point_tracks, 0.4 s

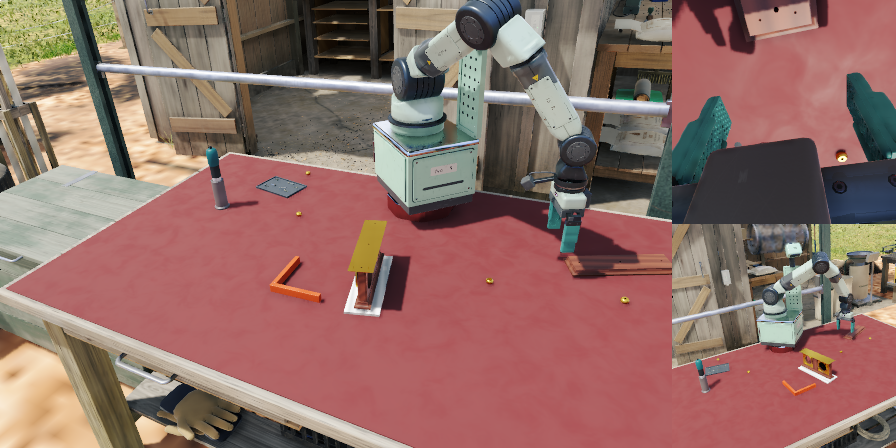R 524 26 1221, 7 86 50, -7 51 -86, 94. Camera 760, -7 -86 -50
0: (567.8, 187.9, 1.160)
1: (552.6, 221.6, 1.270)
2: (567.3, 247.3, 1.172)

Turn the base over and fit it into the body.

0: (571.7, 194.3, 1.166)
1: (556.3, 227.3, 1.275)
2: (571.2, 253.4, 1.177)
